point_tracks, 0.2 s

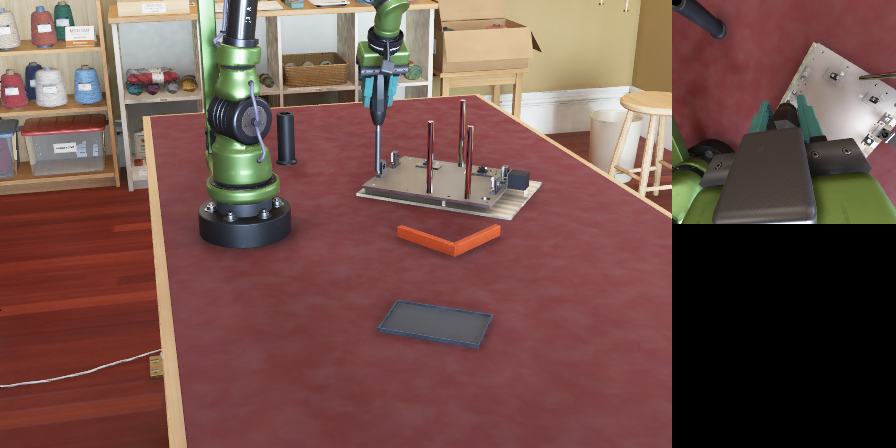R 84 -255 1794, -8 72 69, 98 -8 19, 37. Camera 617, -1 -93 -37
0: (383.1, 46.5, 1.712)
1: (362.8, 98.0, 1.789)
2: (389.9, 96.5, 1.800)

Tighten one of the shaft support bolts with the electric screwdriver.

0: (383.7, 47.1, 1.711)
1: (367.0, 98.3, 1.790)
2: (386.4, 97.3, 1.798)
